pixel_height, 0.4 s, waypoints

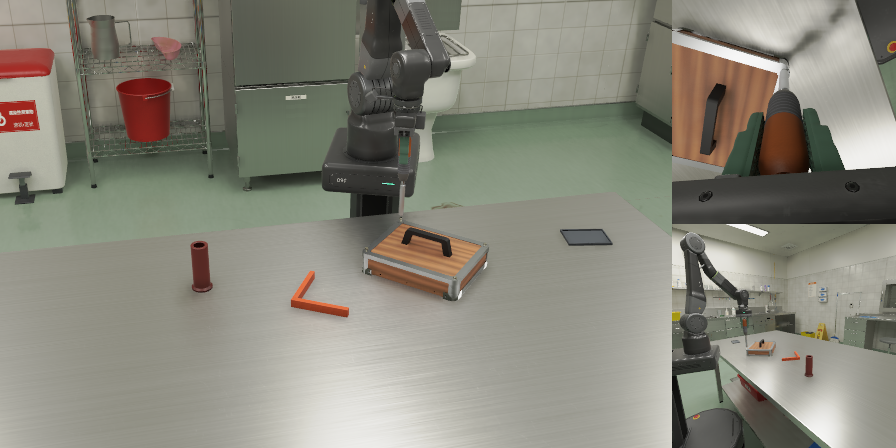R 179 771 1817, 0 100 -1, 17 1 99, 30. Base. Camera 1005, 1 47 88, 100 -1 0

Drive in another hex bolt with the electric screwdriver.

R403157230501500500470 B500501500
